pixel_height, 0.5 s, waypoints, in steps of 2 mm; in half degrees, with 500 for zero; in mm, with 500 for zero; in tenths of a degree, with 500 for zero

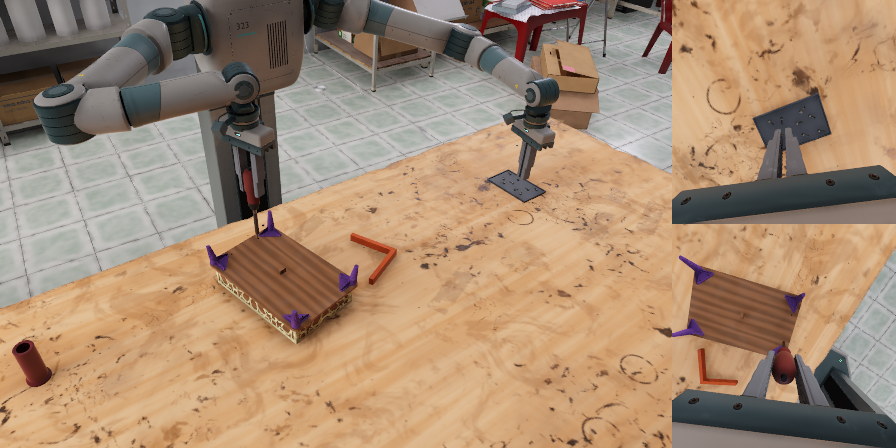R -198 709 1044, 0 100 0, -81 0 59, 36. L 555 867 1348, 3 100 1, -36 0 93, 6. Base. Camera 1684, 0 62 79, 100 0 0

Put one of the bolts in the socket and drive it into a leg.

R251190483500500500464 L522173409500500500501 B500500500
